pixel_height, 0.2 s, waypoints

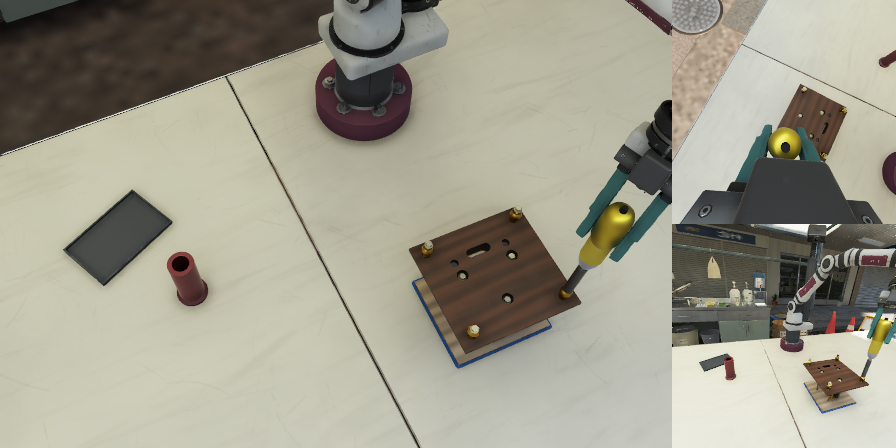R 308 720 389, -28 92 -28, -72 0 69, 34. Camera 1005, 0 87 49, 100 0 0

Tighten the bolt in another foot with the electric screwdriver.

R601239280500500500466
